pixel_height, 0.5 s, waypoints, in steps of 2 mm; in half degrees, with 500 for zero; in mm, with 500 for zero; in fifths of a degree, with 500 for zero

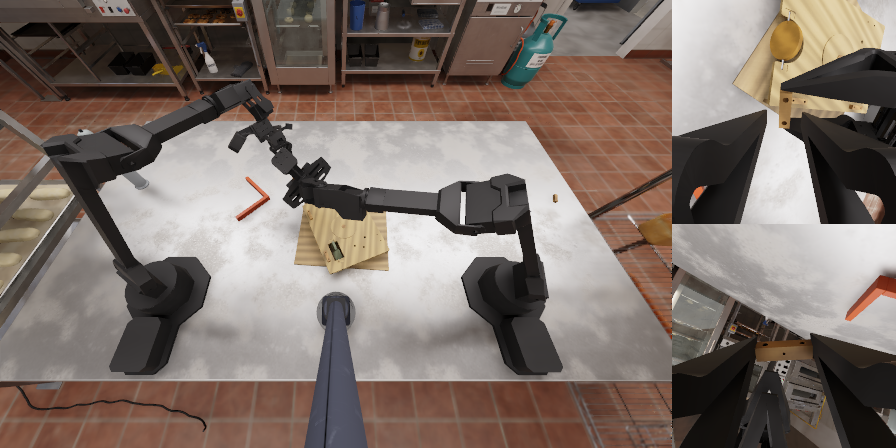R -114 508 460, -41 51 75, -67 39 -63, 33. L -133 480 480, 42 85 -33, 41 -50 -76, 22. Head 0 60. Camera 1412, 0 87 50, 100 0 0

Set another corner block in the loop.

R296174453500500500490 L290164466500500500500 E497501
